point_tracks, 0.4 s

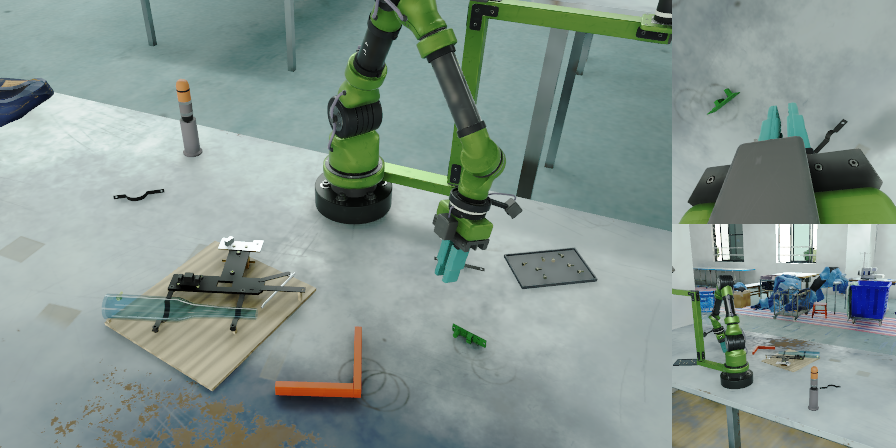R 196 84 1098, -18 86 47, -45 -50 74, 13. Camera 787, 0 -80 -60
0: (465.2, 211.7, 1.042)
1: (451.6, 276.1, 1.086)
2: (440.9, 265.7, 1.111)

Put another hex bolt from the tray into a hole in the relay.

0: (513.9, 200.2, 1.078)
1: (497.9, 263.5, 1.120)
2: (485.0, 254.1, 1.143)
